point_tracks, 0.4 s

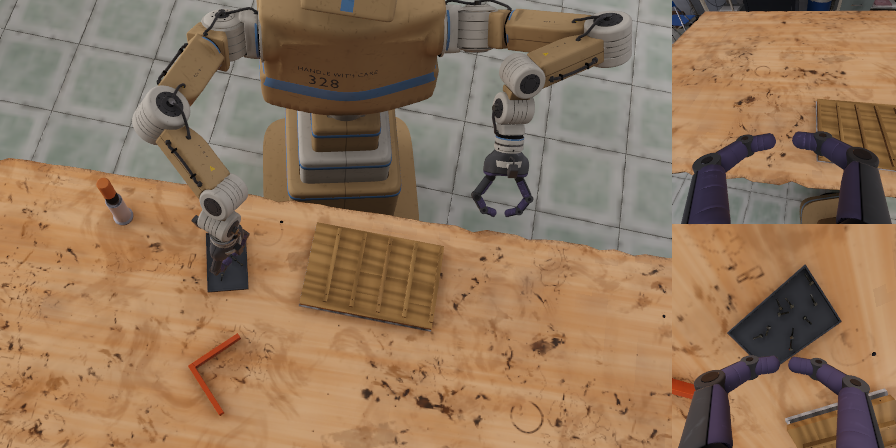R -239 79 1769, -1 36 93, 59 -75 30, 8, tips 0 -13 130, 0 12 131. L 350 -15 1637, -4 94 35, -100 -4 0, 17, tips 0 17 130, 0 -16 130. Base. Camera 1742, 2 -37 -93
0: (225.2, 239.2, 1.658)
1: (227.5, 261.8, 1.765)
2: (235.2, 252.4, 1.774)
3: (0.000, -0.013, 0.130)
4: (0.000, 0.012, 0.131)
10: (505.7, 161.8, 1.595)
11: (490.5, 215.6, 1.637)
12: (507.6, 216.3, 1.637)
13: (0.000, 0.017, 0.130)
14: (0.000, -0.016, 0.130)
base: (0.000, 0.000, 0.000)

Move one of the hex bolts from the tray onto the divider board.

0: (224.5, 229.4, 1.682)
1: (229.5, 253.2, 1.789)
2: (231.4, 241.8, 1.799)
4: (0.000, 0.013, 0.130)
10: (505.6, 161.8, 1.595)
11: (490.5, 215.6, 1.637)
12: (507.6, 216.3, 1.637)
